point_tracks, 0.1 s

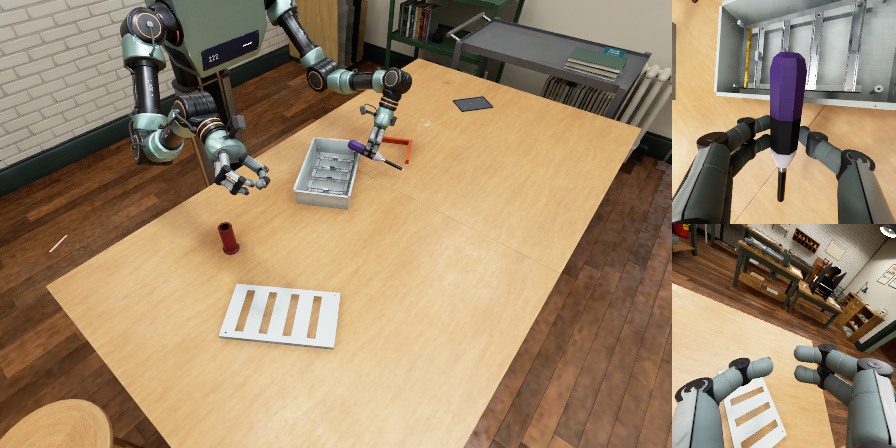R -162 -70 780, 61 76 -23, -53 17 -83, 20, tips 0 -19 129, 12 18 131, -12 18 131. L 115 -244 1298, -33 87 37, 12 -35 93, 24, tips 0 22 145, 12 -20 146, -12 -20 146. Base. Camera 877, -1 -69 -72
0: (222.7, 146.1, 0.808)
1: (261.7, 187.4, 0.797)
2: (247.9, 189.2, 0.764)
3: (0.000, -0.019, 0.129)
4: (0.012, 0.018, 0.131)
5: (-0.012, 0.018, 0.131)
10: (382.8, 115.5, 1.254)
11: (369.6, 149.1, 1.318)
12: (369.1, 151.3, 1.277)
13: (0.000, 0.022, 0.145)
14: (0.012, -0.020, 0.146)
15: (-0.012, -0.020, 0.146)
base: (0.000, 0.000, 0.000)

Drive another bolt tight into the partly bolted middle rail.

0: (222.4, 146.0, 0.808)
1: (261.5, 187.3, 0.796)
2: (247.7, 189.2, 0.764)
3: (0.000, -0.018, 0.129)
4: (0.012, 0.017, 0.131)
5: (-0.012, 0.017, 0.131)
10: (380.0, 113.7, 1.248)
11: (365.1, 147.9, 1.299)
12: (365.6, 149.1, 1.271)
13: (0.000, -0.001, 0.135)
14: (0.012, 0.000, 0.139)
15: (-0.012, -0.003, 0.139)
